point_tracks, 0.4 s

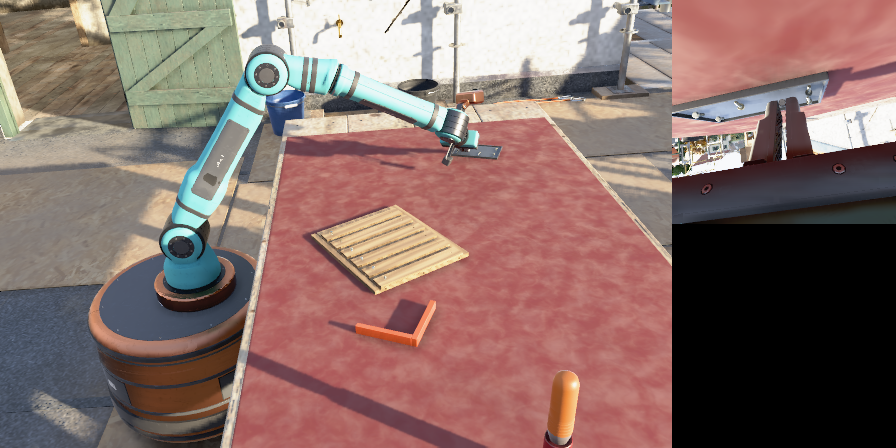R 416 -245 1997, 36 18 92, -92 -13 38, 6. Base. Camera 832, -8 -87 -49
0: (457.3, 135.6, 1.887)
1: (468.0, 147.3, 1.992)
2: (459.9, 146.6, 2.002)
base: (0.000, 0.000, 0.000)

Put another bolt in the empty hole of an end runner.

0: (456.5, 133.1, 1.798)
1: (466.1, 149.9, 1.902)
2: (459.7, 149.3, 1.909)
